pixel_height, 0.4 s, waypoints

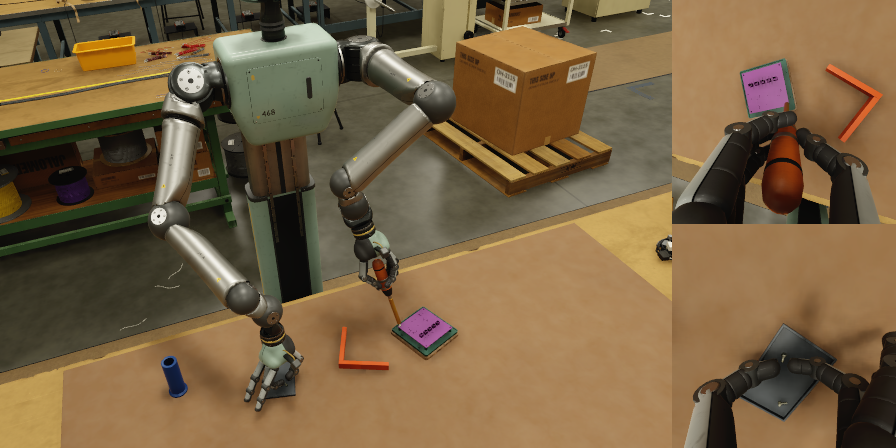R -188 1173 922, 10 99 -11, -72 -1 -70, 7, tips 0 -13 129, 23 102 129, 0 11 131, -23 102 129. L 81 1010 1116, 33 92 -20, -89 22 -41, 22, tips 0 22 144, 23 4 141, 0 -18 146, -23 -11 147. Base. Camera 1190, -3 59 81, 100 5 0

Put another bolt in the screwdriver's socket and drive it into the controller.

R285383008499504500500t500500500i500500500m500500500r500500501 L384279180500500500485t500480492i500500500m500515494r500516493 B500500500
